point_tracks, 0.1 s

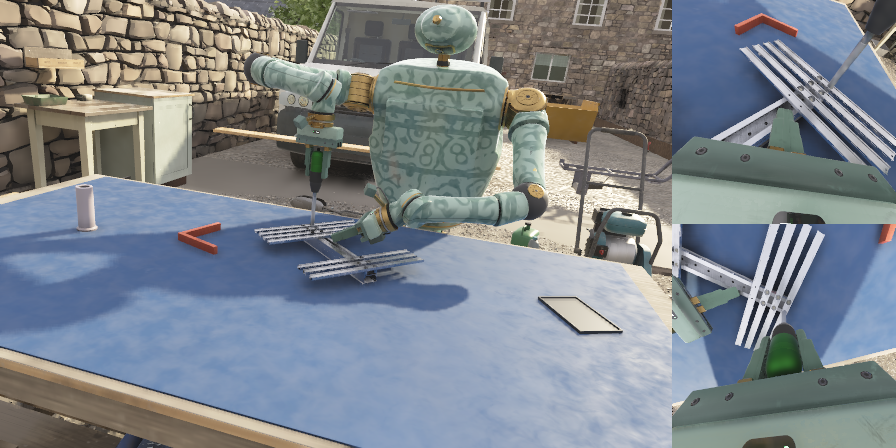R -51 -135 1289, -10 95 30, -93 -20 32, 34. L 3 32 1237, -87 32 37, 28 -27 92, 0. Base. Camera 457, 9 -95 -31
0: (319.7, 125.0, 1.253)
1: (325.2, 173.0, 1.280)
2: (306.2, 169.7, 1.298)
10: (379.5, 220.1, 1.193)
11: (337.3, 234.6, 1.246)
12: (335.0, 236.9, 1.227)
base: (0.000, 0.000, 0.000)

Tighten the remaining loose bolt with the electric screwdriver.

0: (319.3, 127.1, 1.255)
1: (323.3, 174.7, 1.284)
2: (307.8, 172.0, 1.299)
10: (379.4, 220.9, 1.193)
11: (337.3, 235.6, 1.246)
12: (335.0, 238.0, 1.228)
